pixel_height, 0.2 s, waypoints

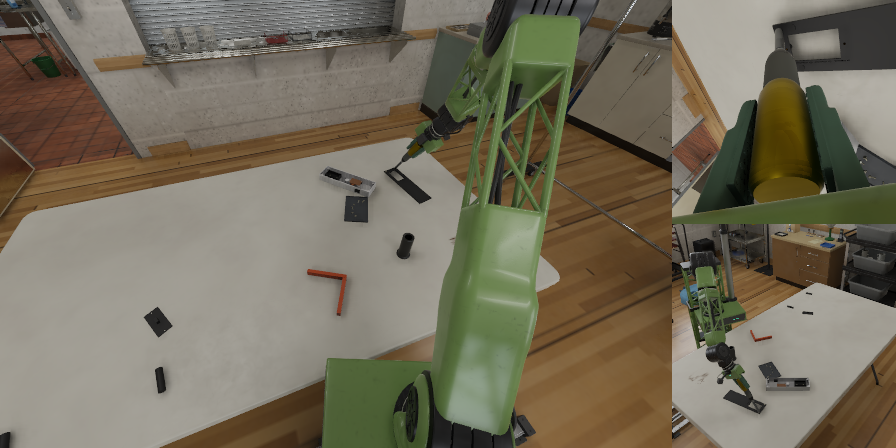R 319 599 951, -36 85 38, 41 51 -75, 34. Base. Head 2 48. Camera 747, 0 74 67, 100 0 0

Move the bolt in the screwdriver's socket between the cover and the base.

R410152148502500502466
